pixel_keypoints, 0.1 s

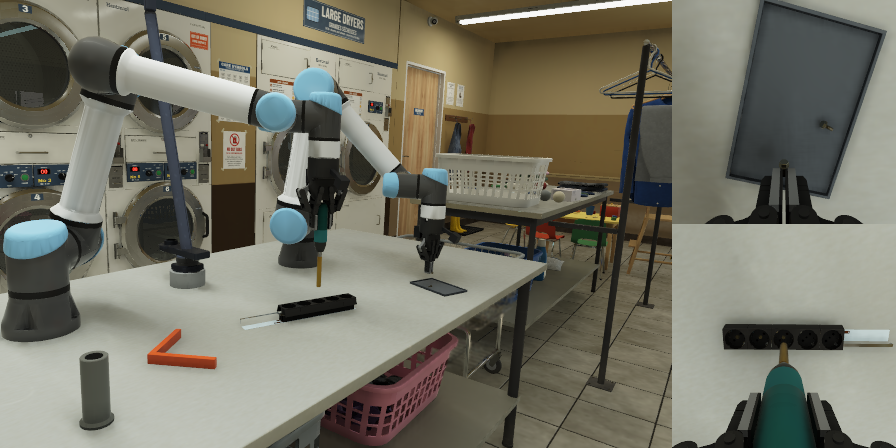R -36 -11 1210, -4 98 18, -83 6 -55, 32. L 288 128 1549, -4 99 14, -67 8 -74, 2. Camera 1196, 4 -99 -17

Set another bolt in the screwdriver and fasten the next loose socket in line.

R486417500491491498477492502 L590498489583556487586556481
